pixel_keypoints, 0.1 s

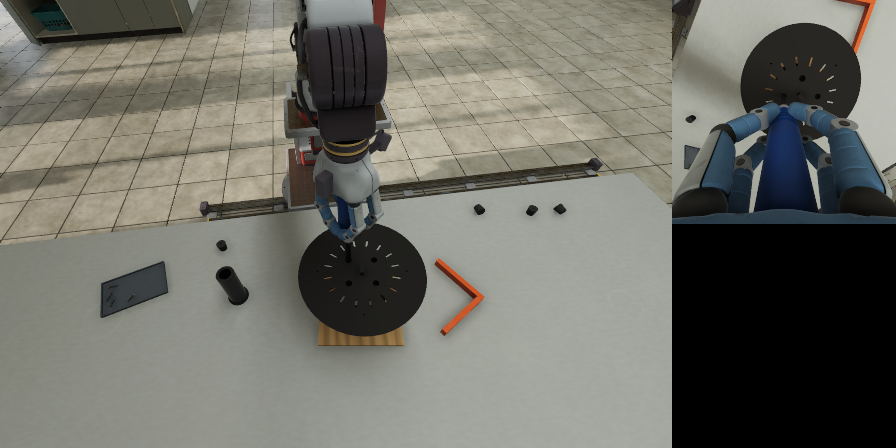R 19 0 509, 4 64 76, 73 50 -46, 7, tips 19 -11 145, 18 12 145, -18 6 145, -18 -5 146. Base. Camera 672, -3 -62 -78

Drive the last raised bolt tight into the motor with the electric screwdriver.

R509419509506497504514506511t498518490i506474486m506482491r506522488
